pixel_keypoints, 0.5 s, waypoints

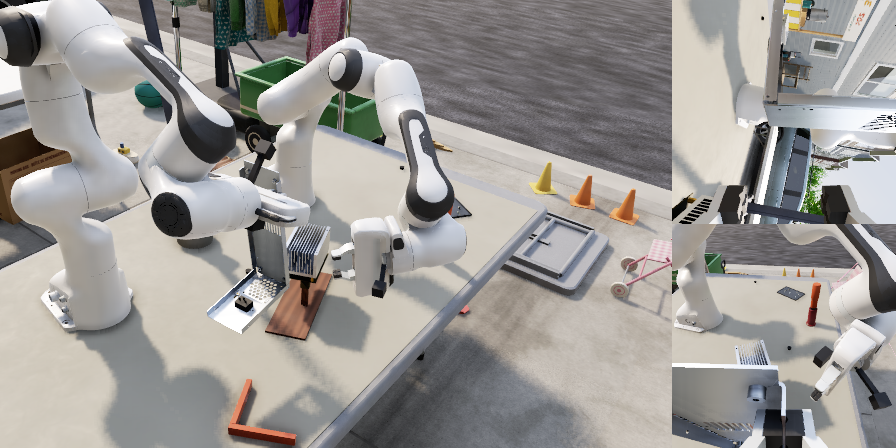R -112 -51 1188, 47 -13 87, 85 32 -42, 2. L 4 87 1365, -97 18 -14, -4 -76 -65, 44. Camera 1012, 6 -85 -53

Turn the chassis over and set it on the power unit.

R443434508461420512469423517 L539553495485547493486580492
